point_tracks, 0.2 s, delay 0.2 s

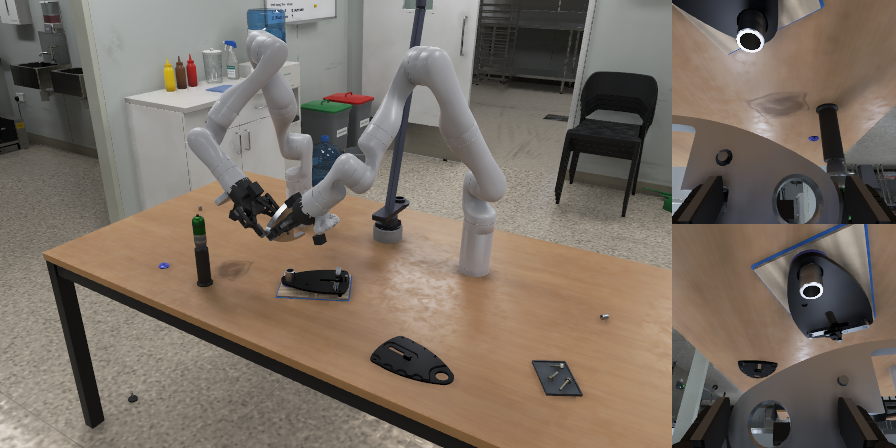R -184 7 1554, 63 78 -9, 54 -35 77, 72. L -149 17 1532, -62 45 65, -55 34 -76, 80. Camera 844, 0 -91 -42
0: (242.4, 192.2, 1.564)
1: (258.1, 231.3, 1.518)
2: (278.9, 219.8, 1.589)
10: (306.3, 209.1, 1.455)
11: (269.0, 235.9, 1.494)
12: (291.9, 223.0, 1.571)

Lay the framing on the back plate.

0: (242.2, 191.9, 1.564)
1: (258.7, 230.7, 1.520)
2: (278.2, 219.8, 1.587)
10: (306.4, 209.2, 1.455)
11: (270.6, 235.1, 1.499)
12: (290.5, 223.9, 1.565)
